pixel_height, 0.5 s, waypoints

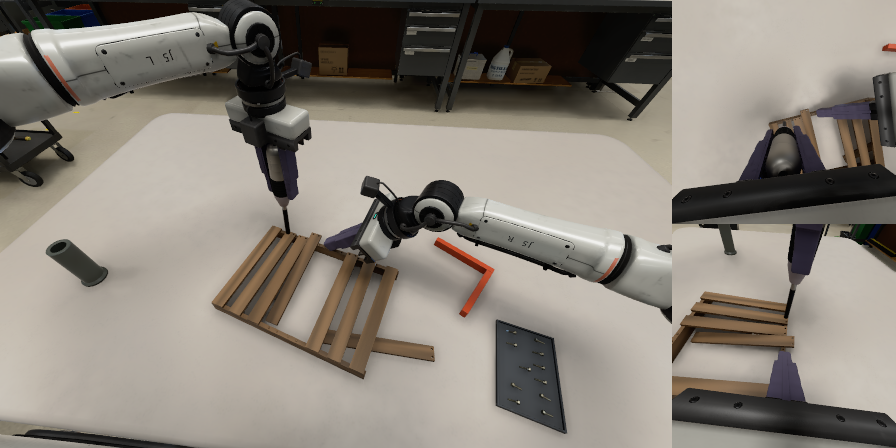R -9 469 366, -63 72 29, 41 -1 91, 0. L -105 350 412, 1 100 4, 87 1 -50, 36. Base. Head 6 48. Camera 511, 0 74 67, 100 0 0

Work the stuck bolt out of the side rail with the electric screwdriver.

R332248024498500497500 L282186162499500500465 B500500500
